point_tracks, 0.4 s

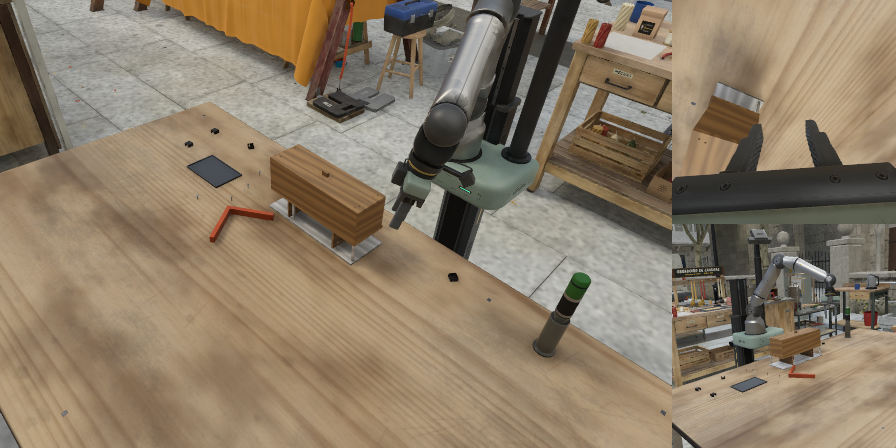R 127 -19 1023, -31 71 63, -18 61 -77, 47. Base. Camera 1620, 6 -76 -65
0: (420.2, 169.0, 0.947)
1: (397.4, 204.4, 1.049)
2: (394.5, 223.5, 0.997)
base: (0.000, 0.000, 0.000)

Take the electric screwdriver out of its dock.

0: (452.6, 176.9, 0.913)
1: (444.1, 215.6, 1.017)
2: (426.5, 232.8, 0.970)
